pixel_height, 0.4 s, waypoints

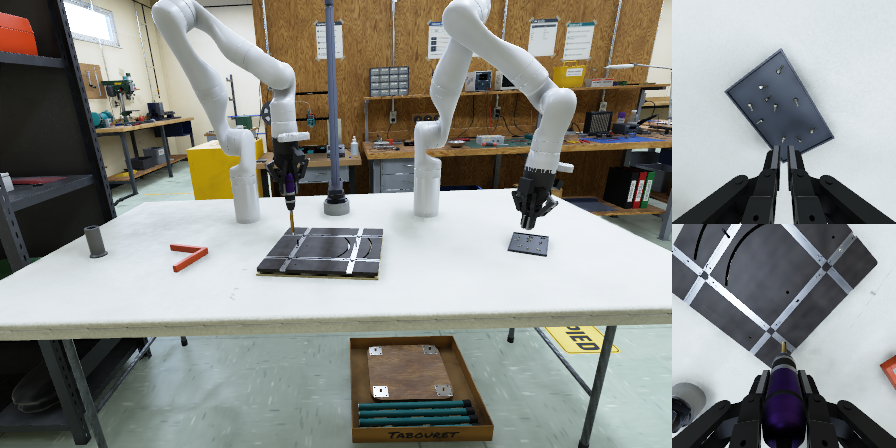R -152 253 1089, 0 100 0, -85 0 -53, 31. L 518 350 972, -10 99 0, 44 4 -89, 8. Camera 430, -1 33 94, 100 4 0

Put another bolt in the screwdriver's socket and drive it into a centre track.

R288185178500500500490 L539228053502468489501
